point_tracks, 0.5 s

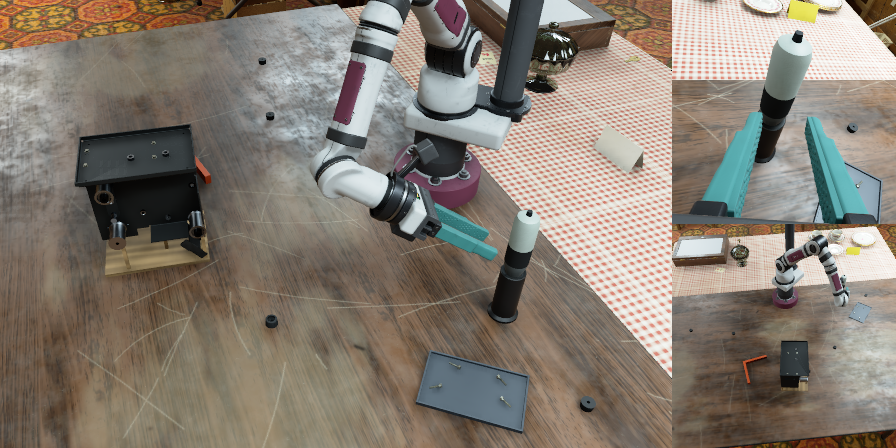R 212 26 936, 87 39 30, 5 54 -84, 38. Camera 795, 1 -75 -66
0: (412.7, 208.1, 0.899)
1: (477.3, 230.2, 0.960)
2: (487.2, 252.8, 0.911)

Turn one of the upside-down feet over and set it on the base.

0: (425.9, 240.5, 0.868)
1: (478.2, 269.7, 0.943)
2: (501.9, 273.1, 0.899)
